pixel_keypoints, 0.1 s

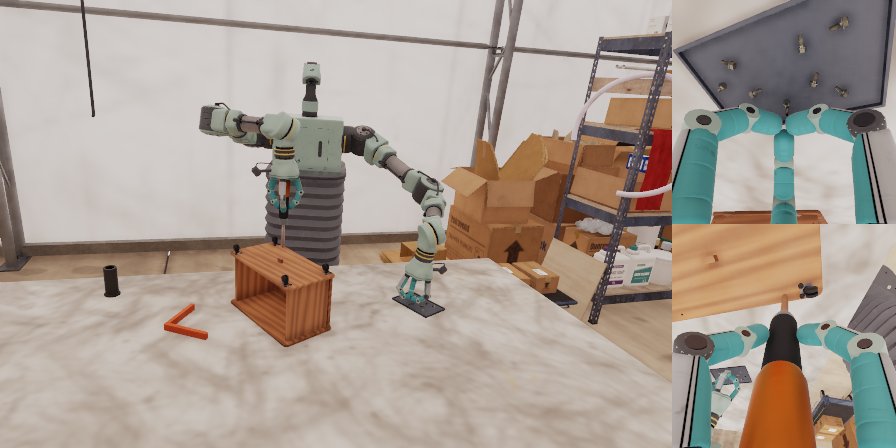R -158 -54 1397, -4 95 31, 1 -31 95, 27, tips 0 -23 144, 19 10 144, -17 10 144. L 240 247 1485, -23 91 33, 74 39 -55, 5, tips 0 10 132, 9 -5 133, -9 -5 132. Base. Camera 705, 6 -95 -31

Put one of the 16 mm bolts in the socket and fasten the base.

R448426504446486502448478508t500493501i506504501m492505501 L583563499576615498568607501t500500500i500500500m500500500 B500500500
